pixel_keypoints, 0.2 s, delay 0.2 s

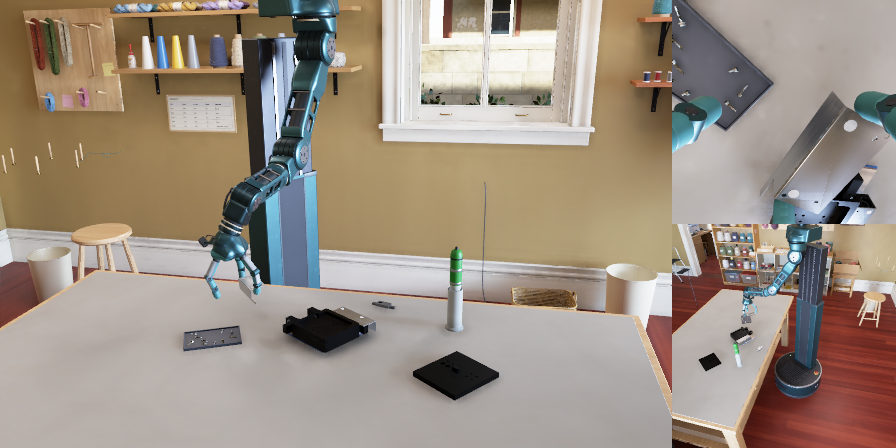R -261 165 1680, 14 92 36, 87 -29 39, 107, tips 0 -58 153, 56 32 153, -54 31 152. Base. Camera 1548, -3 -95 -30

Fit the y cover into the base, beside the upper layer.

R393530500381602501422580499t500500500i499499500m501499500 B514500499
